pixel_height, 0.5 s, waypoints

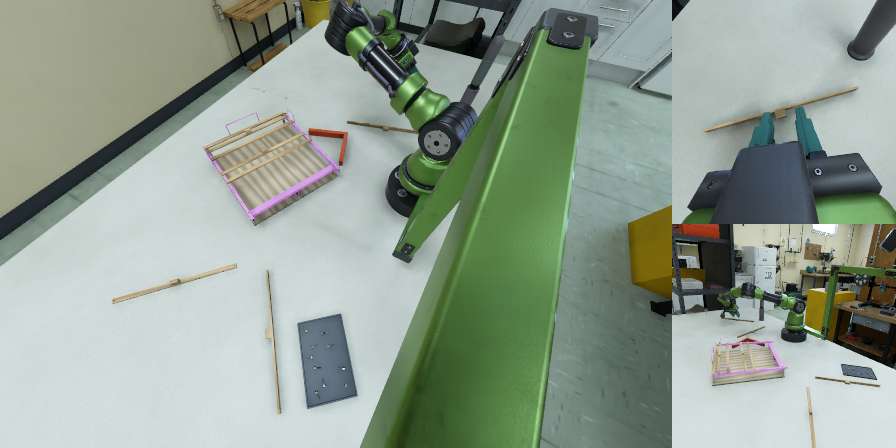R 301 474 876, 70 71 4, 10 -3 -99, 31. Camera 528, 0 88 47, 100 0 0

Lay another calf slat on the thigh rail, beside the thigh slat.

R415082032504487494500
